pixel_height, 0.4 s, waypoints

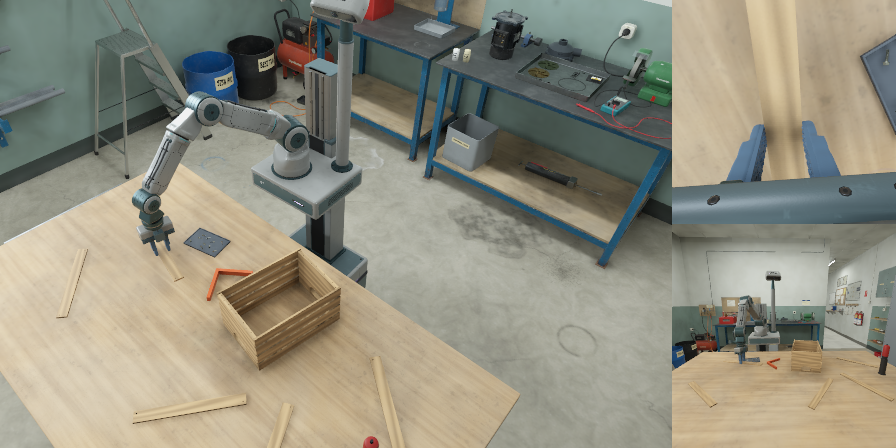R -591 1282 1229, 0 100 0, 83 0 56, 32. Base. Camera 1351, 1 68 73, 100 -2 0

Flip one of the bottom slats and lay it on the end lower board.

R180241168500535501490 B500500500
